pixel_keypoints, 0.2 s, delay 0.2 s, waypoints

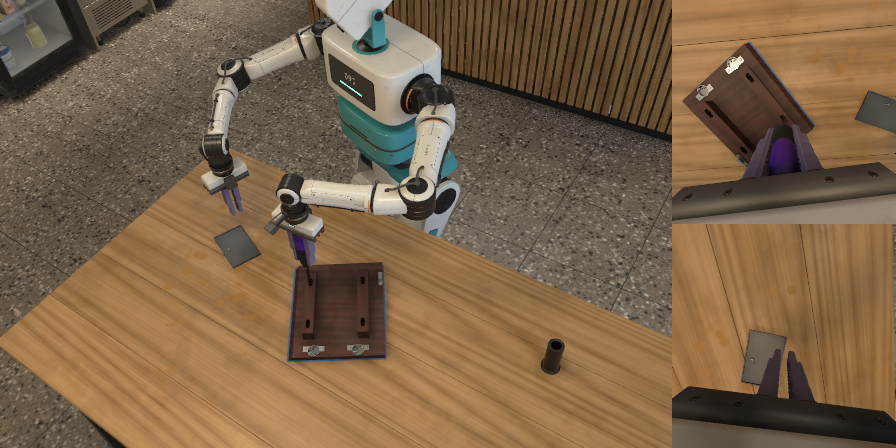R -308 -47 1962, 10 66 74, 82 -48 32, 13. L -84 90 1720, 9 67 73, -85 -34 41, 31. Base. Camera 1479, -10 -67 -74

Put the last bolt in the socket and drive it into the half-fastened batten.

R391435500395480500404472500 L462506502462545501475554503 B500500501
